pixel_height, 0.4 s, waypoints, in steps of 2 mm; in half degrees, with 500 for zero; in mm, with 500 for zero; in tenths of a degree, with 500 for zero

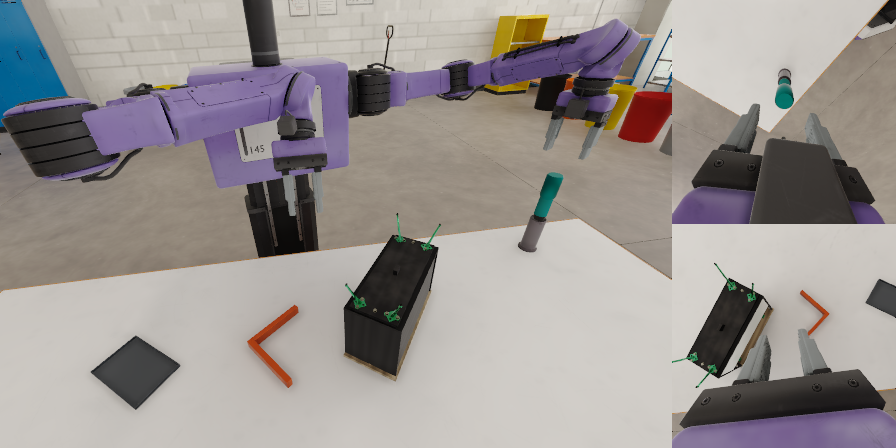R -67 291 487, 7 87 -49, -99 0 -16, 40. L 534 276 696, -1 100 -1, -58 1 82, 66. Base. Camera 1334, -2 56 83, 100 4 0

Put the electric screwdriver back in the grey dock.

done
